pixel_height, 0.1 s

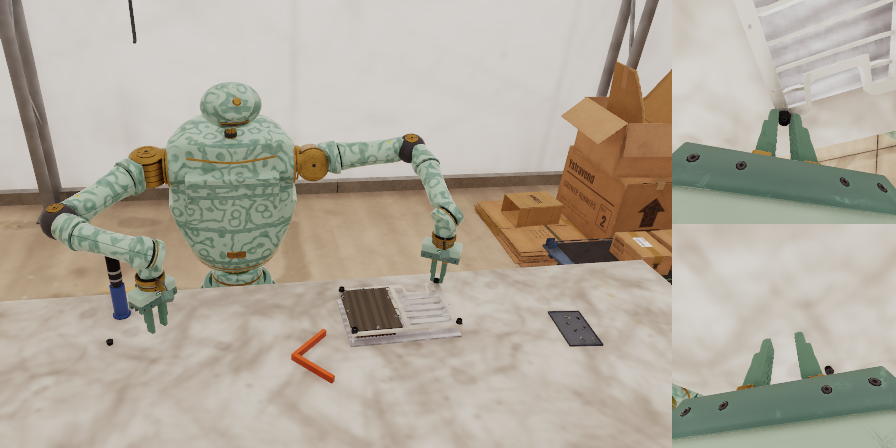R -411 934 1114, 1 100 -1, -56 0 -83, 28. L 344 947 1386, 0 100 1, -94 -1 34, 15. Base. Camera 1013, 2 49 87, 100 -4 0

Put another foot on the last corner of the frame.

R137325070501500501500 L436276066500500500485
